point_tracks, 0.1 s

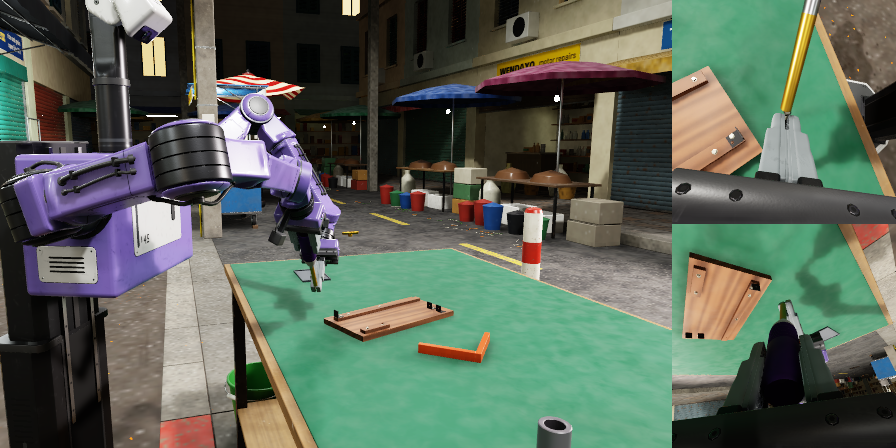R -63 45 1128, 10 63 77, -97 -12 23, 31. L -49 152 1263, -8 84 -54, -99 -1 12, 2. Base. Camera 1203, 0 -99 -15
0: (297.5, 208.1, 1.036)
1: (317.4, 245.0, 1.122)
2: (295.2, 241.9, 1.134)
10: (319.6, 242.9, 1.329)
11: (310.8, 284.4, 1.265)
12: (319.5, 284.6, 1.262)
base: (0.000, 0.000, 0.000)

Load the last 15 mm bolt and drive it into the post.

0: (293.4, 208.0, 1.038)
1: (312.0, 240.7, 1.132)
2: (293.9, 246.0, 1.129)
10: (319.6, 242.8, 1.328)
11: (311.1, 284.3, 1.264)
12: (319.1, 284.5, 1.261)
